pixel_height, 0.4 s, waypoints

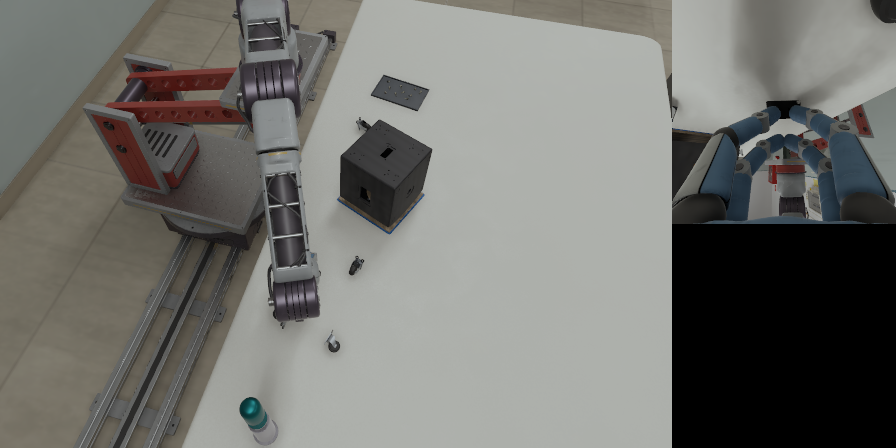R -89 968 521, -8 73 68, -99 0 -11, 9, tips 18 -11 147, 18 14 147, -18 6 146, -18 -6 146. Base. Camera 1001, 0 84 54, 100 0 0

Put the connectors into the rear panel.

R295261035500500500491t500507497i500491497m500494497r500506497
